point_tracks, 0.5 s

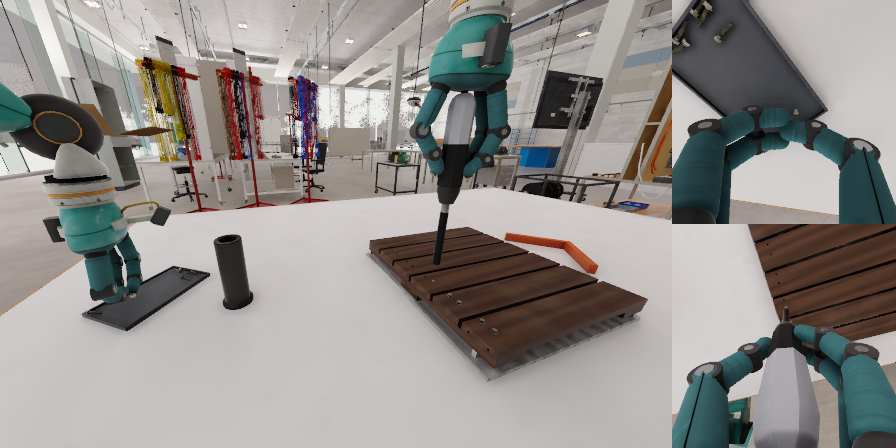R 152 -79 297, -1 93 37, 100 -2 7, 19, tips 0 -18 144, 12 17 146, -12 18 146. L -322 110 341, 0 94 34, 51 29 -81, 0, tips 0 5 129, 12 -3 130, -12 -2 129. Base. Head -4 20. Camera 250, 0 -94 -34
0: (470.6, 54.1, 0.253)
1: (435.8, 163.2, 0.296)
2: (463.6, 163.2, 0.299)
3: (0.000, -0.018, 0.144)
4: (0.012, 0.017, 0.146)
5: (-0.012, 0.018, 0.146)
10: (94.2, 221.0, 0.300)
11: (121.5, 299.1, 0.333)
12: (124.8, 291.9, 0.349)
13: (0.000, 0.005, 0.129)
14: (0.012, -0.003, 0.130)
15: (-0.012, -0.002, 0.129)
base: (0.000, 0.000, 0.000)
head: (-0.076, 0.348)

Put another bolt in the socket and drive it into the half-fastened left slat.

0: (470.9, 53.1, 0.253)
1: (441.4, 162.6, 0.296)
2: (458.6, 162.6, 0.297)
3: (0.000, 0.009, 0.130)
4: (0.012, -0.005, 0.136)
5: (-0.012, -0.004, 0.137)
10: (96.5, 206.6, 0.287)
11: (125.4, 289.3, 0.320)
12: (128.6, 282.2, 0.336)
13: (0.000, -0.002, 0.124)
14: (0.012, 0.002, 0.127)
15: (-0.012, 0.001, 0.127)
head: (-0.074, 0.348)
